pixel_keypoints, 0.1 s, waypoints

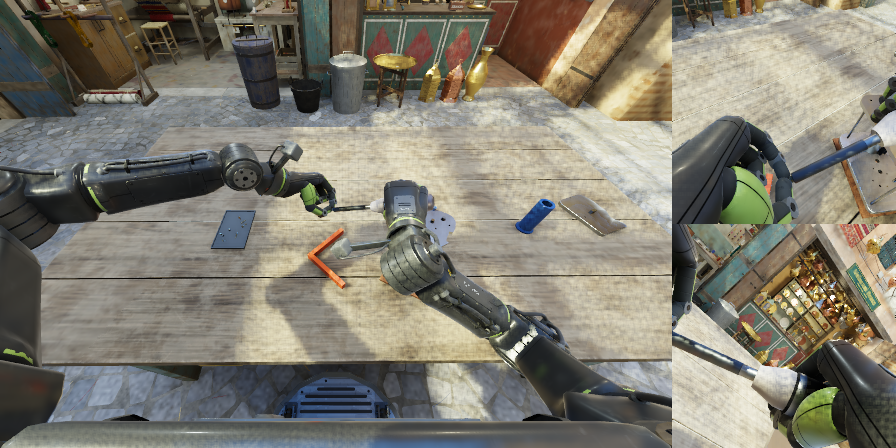R 128 -39 522, 21 5 98, 0 -100 5, 0, tips 15 41 122, 21 47 124, 5 48 122, -12 47 122, -27 88 110. L -10 -28 556, 56 73 40, -35 64 -68, 0, tips 18 -39 105, 20 -52 108, 7 -45 63, -11 -43 56, -22 -42 51. Base. Head 0 50. Camera 571, 0 -64 -77

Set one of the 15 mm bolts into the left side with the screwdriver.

R559459501557479500557465500t508523490i497477486m500499499l500499501 L464417501493484499496477499t502495497i500503498m500500501r501501500l500500500 B500500500 E502500
